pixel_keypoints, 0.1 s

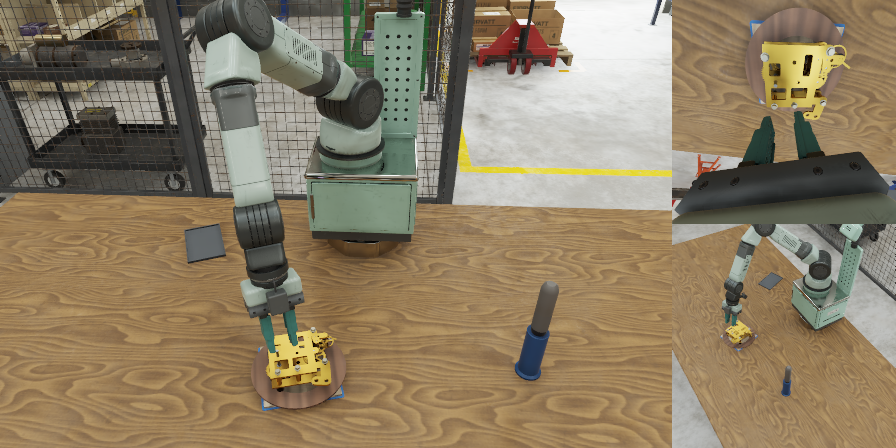R -96 205 906, 12 92 37, 93 -24 29, 30. Camera 806, -3 -82 -57

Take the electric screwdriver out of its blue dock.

R457569486452665491479654487
